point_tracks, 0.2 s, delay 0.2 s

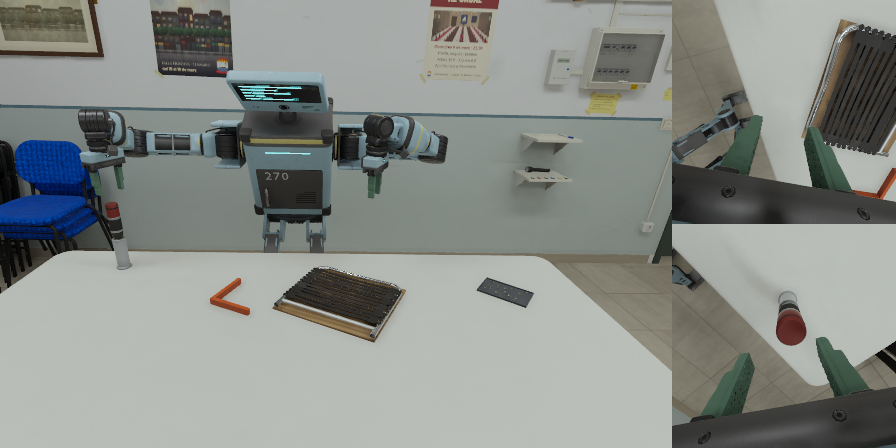R -716 -113 1225, -2 92 38, -44 34 -83, 64. L 123 -103 1247, -2 92 38, -43 34 -84, 44. Base. Camera 654, 2 -92 -38
0: (100.8, 149.6, 1.179)
1: (120.8, 184.0, 1.260)
2: (96.2, 190.9, 1.190)
10: (375.7, 154.3, 1.201)
11: (369.7, 193.9, 1.220)
12: (376.7, 188.6, 1.273)
base: (0.000, 0.000, 0.000)

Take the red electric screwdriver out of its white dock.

0: (101.3, 157.0, 1.181)
1: (121.3, 190.9, 1.262)
2: (96.8, 198.1, 1.192)
